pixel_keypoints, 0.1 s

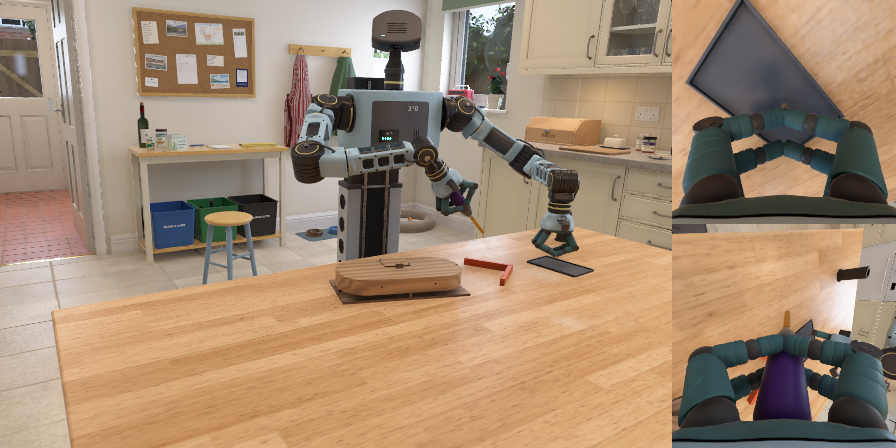R 362 -47 1484, 59 66 47, 73 -68 3, 0, tips 19 -7 105, 19 6 103, -19 13 107, -19 -13 108. L 620 97 1490, -3 98 22, -99 -6 15, 0, tips 19 4 108, 19 -4 108, -19 -6 108, -19 6 108. Base. Camera 1228, 2 -97 -25

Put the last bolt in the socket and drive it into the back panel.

R603428498t500504496i500492494m500485487r500516487 L718488501710549501717550501t500499499i500502498m500503498r500496498 B500500500
